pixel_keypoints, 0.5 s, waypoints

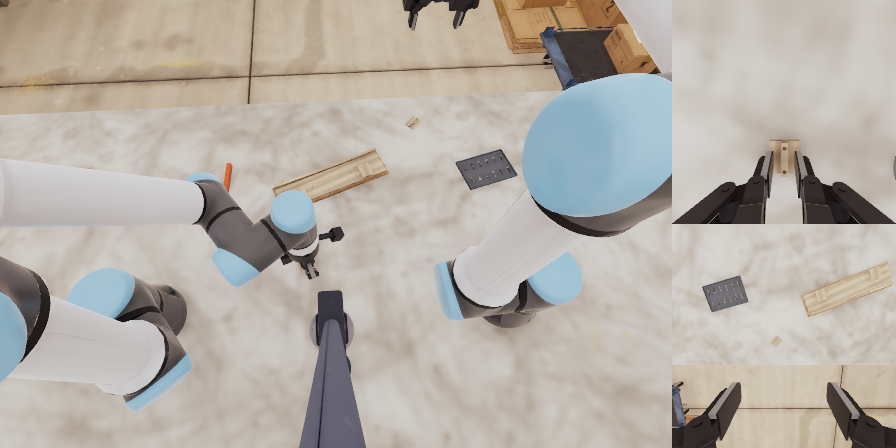R 207 -422 721, 0 41 91, -100 5 -3, 85. L -74 93 849, 0 41 91, 40 84 -38, 23. Camera 841, 0 -41 -91

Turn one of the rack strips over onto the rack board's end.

R615121500 L465529500470560505468549495
